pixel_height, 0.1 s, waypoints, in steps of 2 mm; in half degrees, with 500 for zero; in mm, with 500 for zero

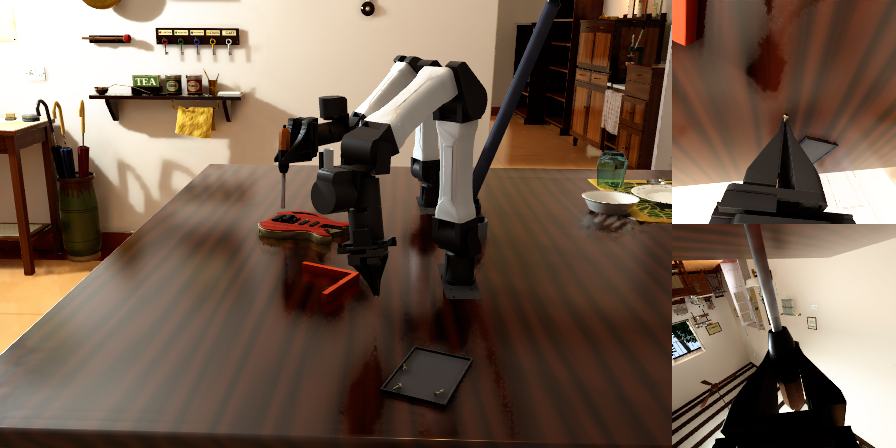R -133 326 1655, -72 5 -69, 69 2 -72, 27. L 73 442 1090, 9 97 -23, 97 -14 -19, 2. Camera 1262, 0 28 96, 100 -1 0

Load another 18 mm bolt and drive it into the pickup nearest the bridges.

R281160468500500500490 L371281411497532493498
